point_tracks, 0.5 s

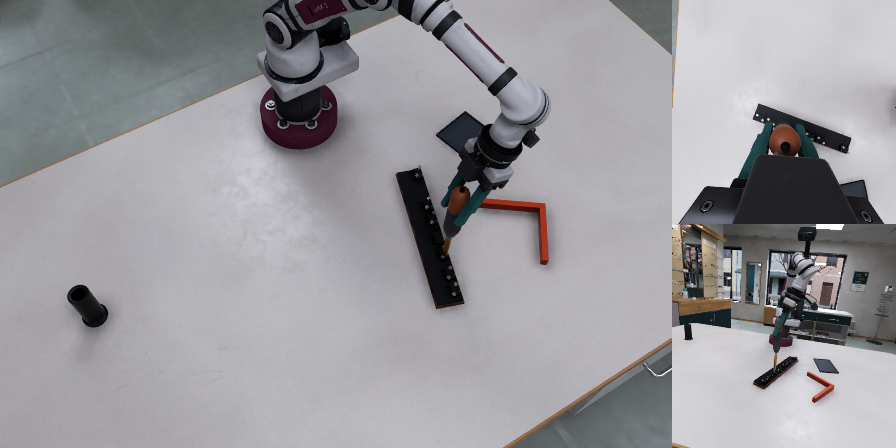R 203 -24 1150, -29 61 74, -45 -77 45, 32. Camera 1184, -1 -51 -86
0: (485.7, 161.4, 1.061)
1: (461.8, 220.6, 1.138)
2: (445.7, 197.6, 1.161)

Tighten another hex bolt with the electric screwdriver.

0: (484.5, 162.9, 1.064)
1: (455.8, 214.7, 1.148)
2: (449.5, 205.7, 1.158)
